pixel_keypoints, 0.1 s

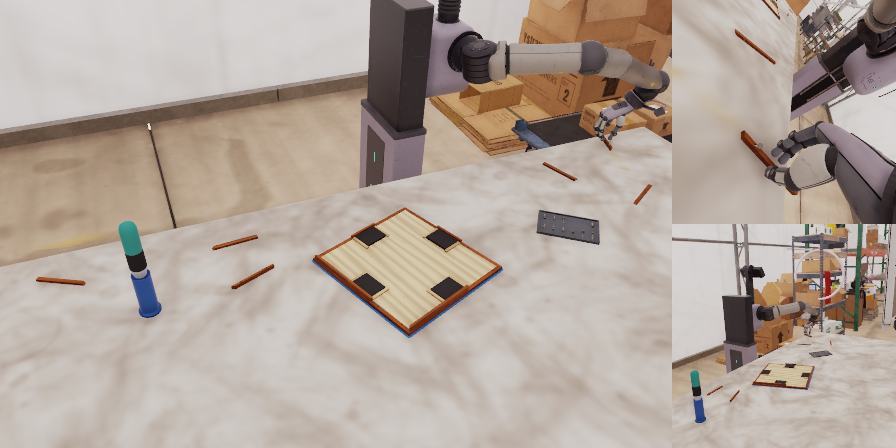R 834 -270 1807, 0 79 62, -100 -3 4, 12, tips 13 27 105, 20 51 106, 5 52 105, -8 34 55. Base. Camera 914, 0 -79 -61

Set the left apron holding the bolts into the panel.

R778318503773371503760371503t500500500i500500500m500500500r500500500 B500500500
